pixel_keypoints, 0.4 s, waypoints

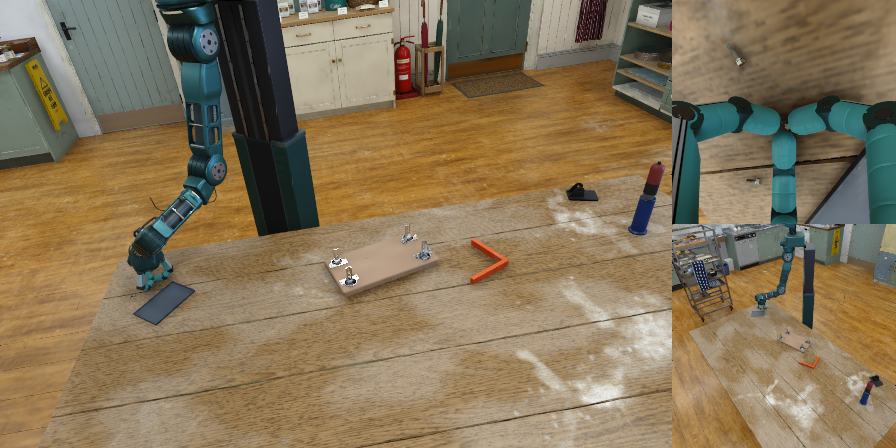R -559 176 1395, -7 72 69, 75 49 -44, 9, tips 0 -13 136, 11 6 137, -11 7 137. Base. Camera 870, -11 -82 -56

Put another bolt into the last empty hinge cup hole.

R309545501316581499320587502t500507500i494496500m507496500 B500500500
